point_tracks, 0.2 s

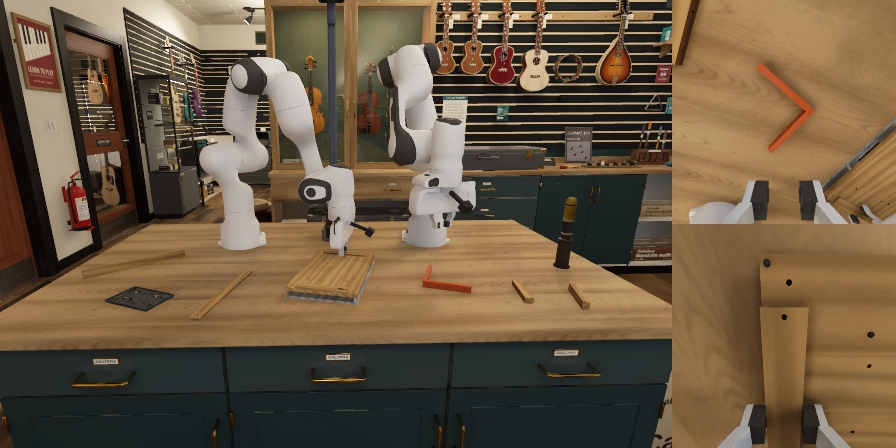R 23 88 1282, 4 97 25, -24 26 -94, 26. L 299 -2 1075, 0 97 26, -93 10 -35, 23. Camera 463, -1 -97 -26
0: (340.6, 214.4, 1.252)
1: (343.4, 246.8, 1.304)
2: (340.4, 251.2, 1.261)
10: (443.7, 180.2, 1.044)
11: (434.4, 223.1, 1.067)
12: (447.1, 221.7, 1.082)

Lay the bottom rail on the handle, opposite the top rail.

0: (340.7, 214.4, 1.252)
1: (342.6, 248.0, 1.292)
2: (341.3, 249.9, 1.273)
10: (443.8, 180.2, 1.044)
11: (434.4, 223.1, 1.067)
12: (447.1, 221.7, 1.082)
